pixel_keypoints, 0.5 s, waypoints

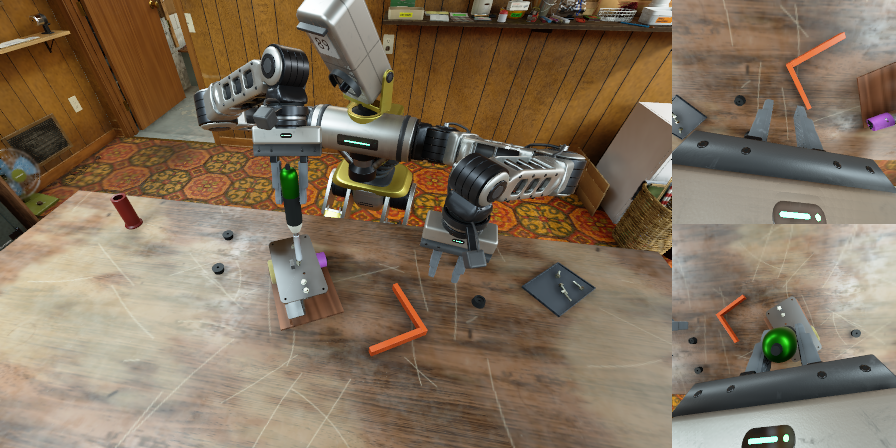R -80 -49 557, 0 95 31, -100 0 0, 31. L 203 90 582, 0 74 68, -94 -23 26, 30. Base. Camera 635, -1 -73 -68

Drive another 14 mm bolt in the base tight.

R449362523458463521447463521 L624501500 B500500500
